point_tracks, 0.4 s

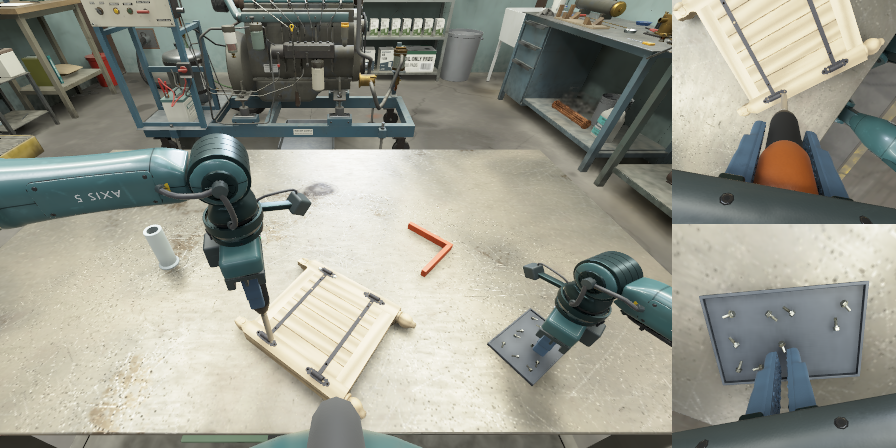R 396 233 589, -1 75 66, 75 -43 50, 8. L -123 98 469, 1 75 66, 26 64 -73, 37. Base. Head 0 41. Camera 588, 0 -75 -66
0: (574.7, 308.9, 0.510)
1: (539.0, 349.5, 0.582)
2: (545.2, 340.2, 0.596)
10: (237.2, 229.2, 0.390)
11: (255.8, 302.8, 0.449)
12: (253.3, 273.2, 0.490)
base: (0.000, 0.000, 0.000)
head: (0.000, 0.716)

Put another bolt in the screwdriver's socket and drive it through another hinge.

0: (573.6, 310.7, 0.514)
1: (538.4, 351.0, 0.585)
2: (544.4, 341.3, 0.600)
10: (240.4, 232.2, 0.393)
11: (258.2, 302.1, 0.455)
12: (256.0, 277.6, 0.490)
